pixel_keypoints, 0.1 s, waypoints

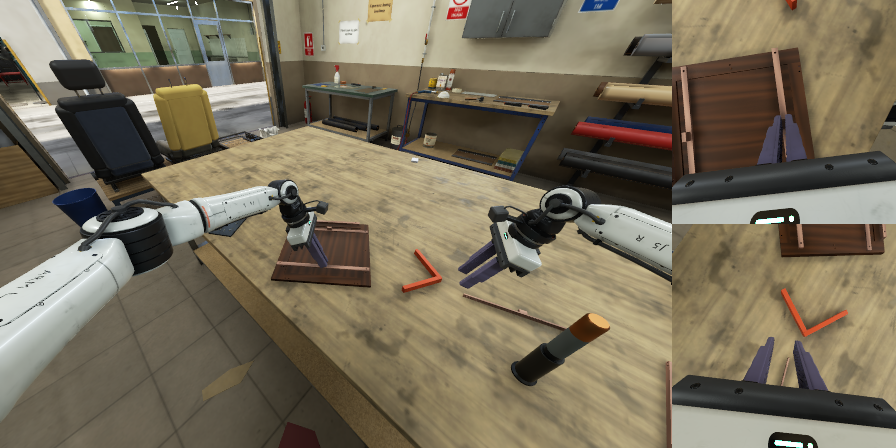R 334 133 575, -29 65 70, 31 -63 71, 35. L -41 117 699, 35 75 55, -8 61 -78, 7. Base. Camera 1336, 0 -78 -62

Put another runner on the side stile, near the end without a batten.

R695550489658604491656582483 L470512499485557504486551494 B500500500
